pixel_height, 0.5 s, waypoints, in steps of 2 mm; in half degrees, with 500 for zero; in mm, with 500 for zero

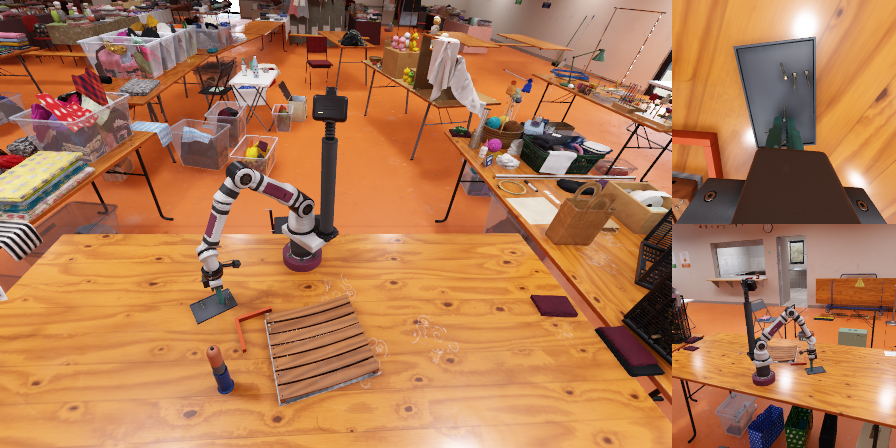R -385 964 735, 0 100 0, -42 0 91, 6. Camera 979, 3 62 78, 100 -5 0

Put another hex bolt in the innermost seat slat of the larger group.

R224298022500510485494
